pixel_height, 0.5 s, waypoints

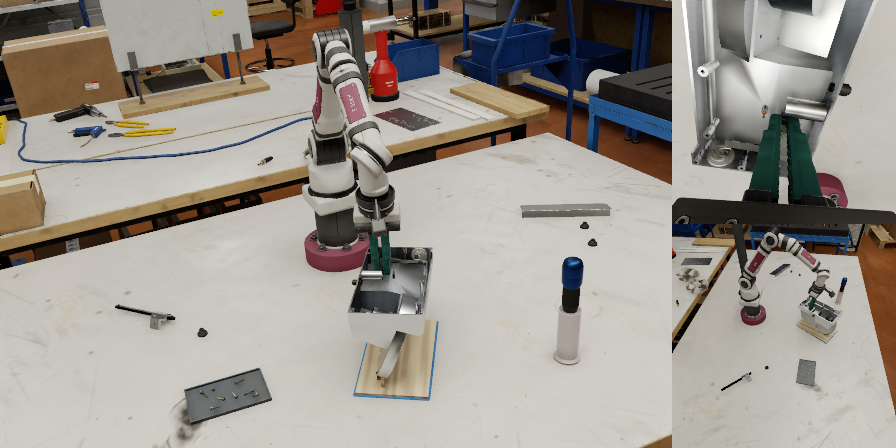R 22 648 1092, 1 99 15, -100 0 9, 6. Camera 818, -4 45 89, 99 10 0

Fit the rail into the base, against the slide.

R381267170500500500515
